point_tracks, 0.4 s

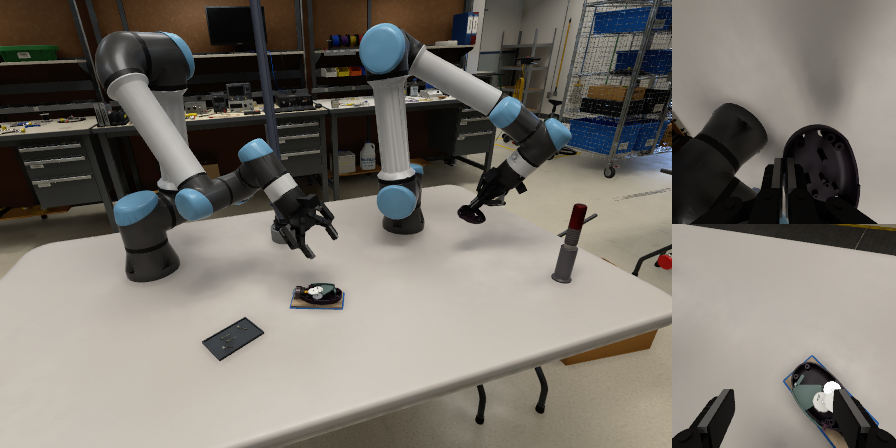R -36 49 909, 59 81 7, -66 53 -54, 78. L 433 -66 1114, -48 60 64, 13 77 -63, 2. Camera 581, -4 -90 -43
0: (291.8, 203.5, 0.900)
1: (333.5, 231.9, 0.935)
2: (306.7, 253.9, 0.883)
10: (507.5, 174.2, 1.037)
11: (478.2, 204.0, 1.107)
12: (475.5, 198.7, 1.121)

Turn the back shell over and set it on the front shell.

0: (289.9, 203.6, 0.914)
1: (336.9, 224.3, 0.929)
2: (310.3, 251.0, 0.897)
10: (497.6, 185.3, 0.986)
11: (461.4, 208.3, 1.063)
12: (459.8, 202.4, 1.073)
